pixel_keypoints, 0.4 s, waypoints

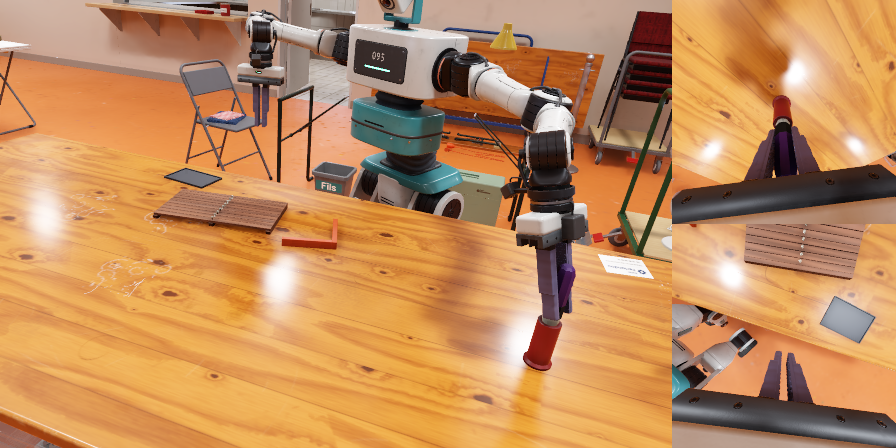R -229 -311 1487, -7 89 44, -98 -14 12, 10. L 365 139 802, 13 98 17, 81 -20 55, 27. Base. Camera 570, 7 -89 -44

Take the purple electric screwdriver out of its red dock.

R425287500 L720493482728598473720603492 B500500500
